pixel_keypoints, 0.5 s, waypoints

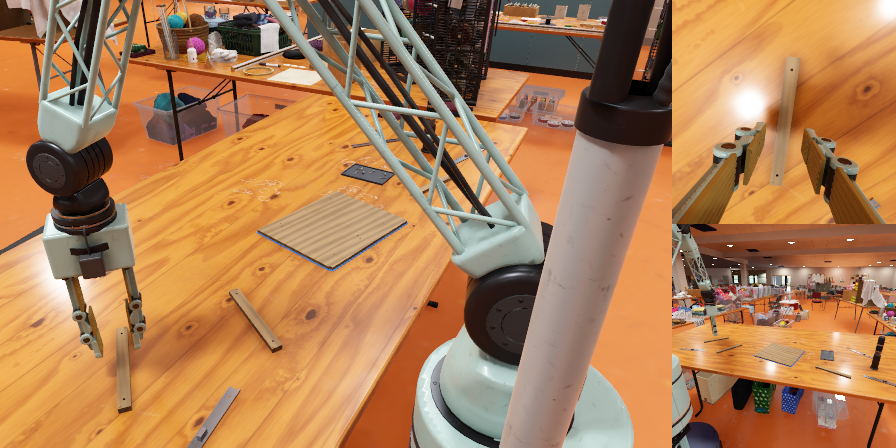R -386 199 942, -2 86 50, 94 -16 30, 50. Base. Camera 728, 1 -87 -50

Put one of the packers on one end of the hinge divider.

R269596509261684508302671508
